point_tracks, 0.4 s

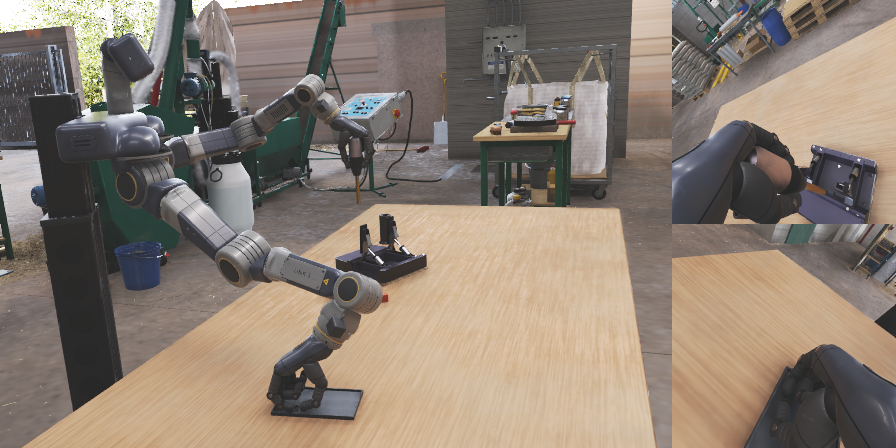R -68 331 1129, 4 100 5, -99 3 12, 2, tips 17 35 106, 18 59 108, 7 44 74, -10 40 66, -22 39 59. L 57 -168 1777, 7 97 24, -100 9 -4, 27, tips 14 -24 125, 23 -66 125, 6 -65 125, -10 -43 56, -21 -42 51. Base. Camera 580, -6 -97 -23
0: (293.6, 344.1, 1.123)
1: (302.6, 411.7, 1.127)
2: (290.5, 411.6, 1.130)
3: (0.017, 0.035, 0.106)
4: (0.018, 0.059, 0.108)
5: (0.007, 0.044, 0.074)
6: (-0.010, 0.040, 0.066)
7: (-0.022, 0.039, 0.059)
10: (352.9, 118.6, 1.748)
11: (347.3, 163.0, 1.777)
12: (364.2, 161.6, 1.778)
13: (0.014, -0.024, 0.125)
14: (0.023, -0.066, 0.125)
15: (0.006, -0.065, 0.125)
16: (-0.010, -0.043, 0.056)
17: (-0.021, -0.042, 0.051)
base: (0.000, 0.000, 0.000)

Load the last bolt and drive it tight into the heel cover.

0: (293.6, 346.4, 1.124)
1: (303.0, 413.9, 1.128)
2: (290.3, 413.9, 1.131)
3: (0.017, 0.034, 0.108)
10: (352.8, 118.1, 1.748)
11: (349.8, 162.3, 1.777)
12: (361.5, 161.4, 1.778)
13: (0.017, -0.046, 0.119)
14: (0.022, -0.055, 0.122)
15: (0.006, -0.057, 0.122)
17: (-0.021, -0.041, 0.051)
